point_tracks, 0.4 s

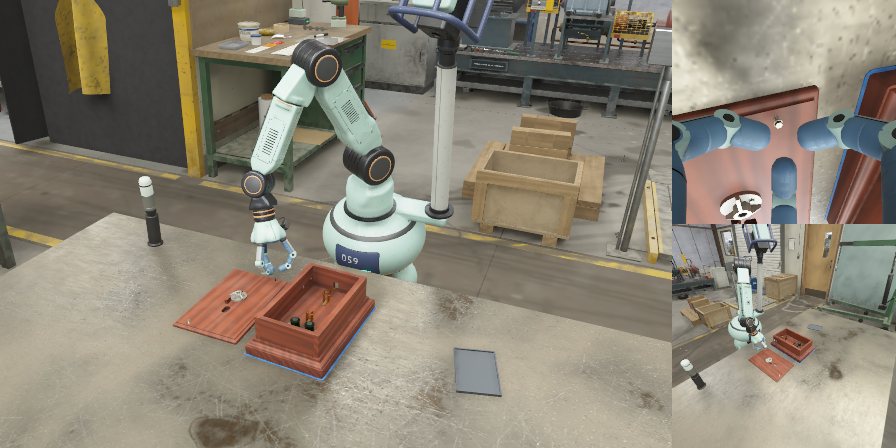R -168 134 1654, 16 97 17, 50 7 -86, 22, tips 0 -19 133, 16 9 132, -16 9 132. Base. Camera 907, 2 -89 -45
0: (266.2, 229.4, 1.634)
1: (270.8, 270.7, 1.672)
2: (277.1, 272.8, 1.637)
3: (0.000, -0.019, 0.133)
4: (0.016, 0.009, 0.132)
5: (-0.016, 0.009, 0.132)
base: (0.000, 0.000, 0.000)

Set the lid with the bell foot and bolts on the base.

0: (256.4, 228.4, 1.590)
1: (255.5, 269.6, 1.639)
2: (269.8, 272.3, 1.605)
3: (0.000, -0.025, 0.133)
4: (0.021, 0.012, 0.132)
5: (-0.021, 0.013, 0.132)
